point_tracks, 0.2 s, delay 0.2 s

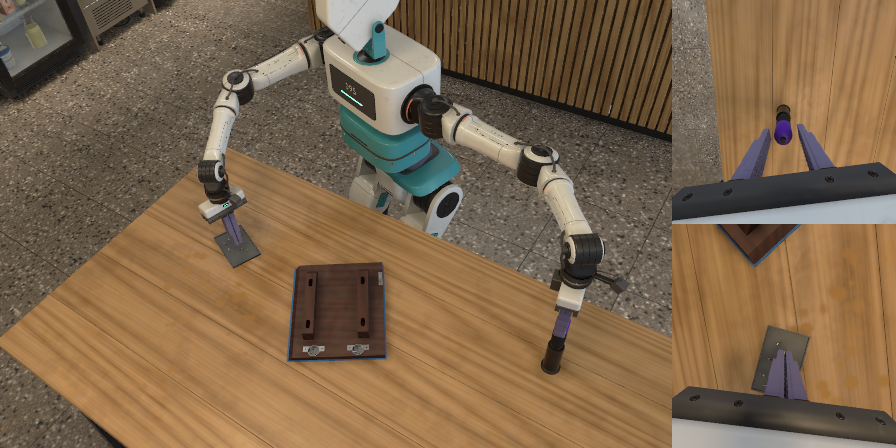R -301 47 1932, 18 74 65, -78 51 -36, 2. L 518 223 1460, 9 67 74, -43 70 -58, 50. Base. Camera 1479, -10 -67 -74
0: (224.0, 208.7, 1.855)
1: (238.7, 236.8, 1.936)
2: (232.7, 240.5, 1.928)
10: (571.1, 289.5, 1.371)
11: (558.3, 332.7, 1.440)
12: (565.1, 308.8, 1.480)
base: (0.000, 0.000, 0.000)

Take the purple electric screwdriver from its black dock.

0: (229.1, 181.0, 1.923)
1: (251.6, 212.9, 1.962)
2: (246.0, 216.5, 1.954)
10: (567.6, 305.3, 1.414)
11: (555.3, 346.7, 1.482)
12: (561.9, 323.1, 1.523)
